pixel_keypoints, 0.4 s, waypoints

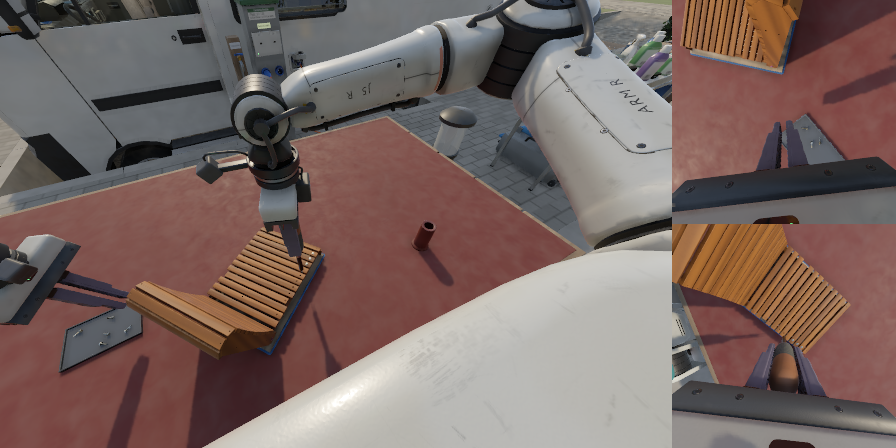R -84 36 458, 1 64 77, -13 -76 64, 33. L -451 157 469, 19 52 83, -2 85 -52, 10. Base. Head -25 50. Camera 551, 0 -64 -77

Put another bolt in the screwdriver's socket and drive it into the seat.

R447460497458531521458519475 L194636542242677510257651524 B500500500
